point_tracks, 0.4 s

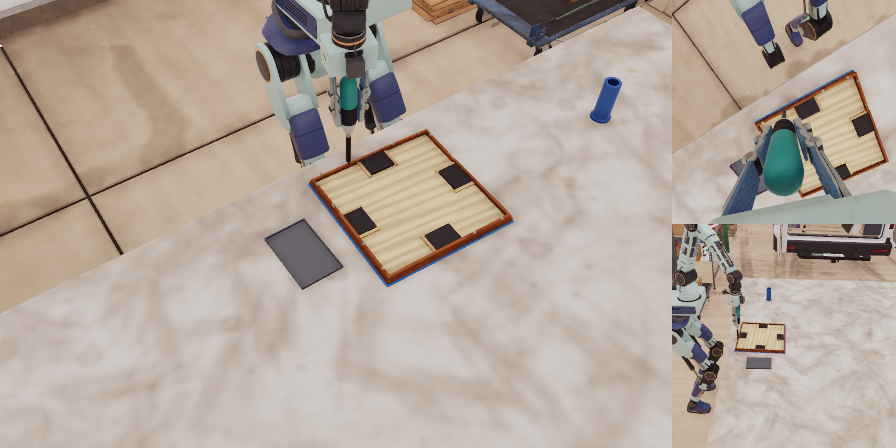R 25 -226 1381, 1 62 78, 95 -24 18, 35. Base. Camera 1099, -1 -63 -78
0: (347.7, 64.4, 1.287)
1: (334.5, 114.7, 1.376)
2: (360.3, 108.9, 1.386)
base: (0.000, 0.000, 0.000)

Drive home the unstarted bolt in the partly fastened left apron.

0: (348.2, 63.6, 1.287)
1: (343.2, 112.1, 1.380)
2: (352.7, 110.0, 1.383)
